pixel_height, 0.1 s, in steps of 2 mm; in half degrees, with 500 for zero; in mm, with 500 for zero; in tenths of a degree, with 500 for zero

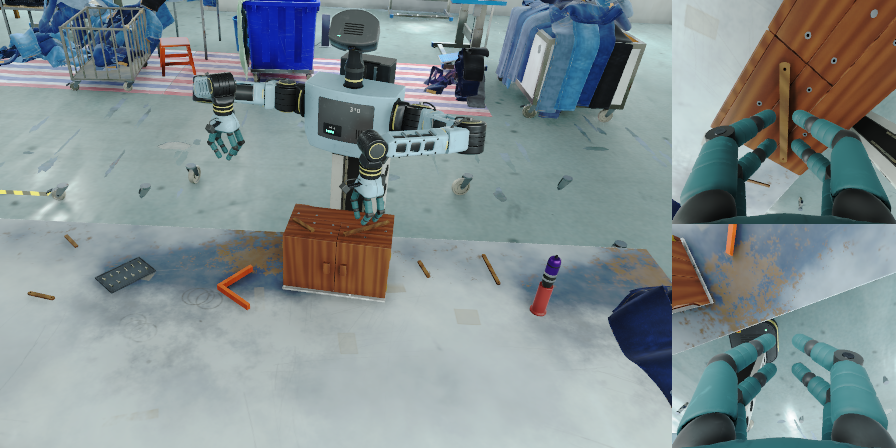R -307 771 1523, 1 100 0, -93 1 36, 16, tips 19 -16 131, 19 16 131, -19 16 131, -19 -16 131. L 124 827 1278, 0 100 0, -48 0 88, 16, tips 19 16 131, 19 -16 131, -19 -16 131, -19 16 131. Base. Camera 1832, 3 56 83, 100 -5 0

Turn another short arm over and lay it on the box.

R225152530500500500499t500501500i500500500m500500500r500501500 L365215502500500500501t500500500i500501500m500501500r500501500 B496504500
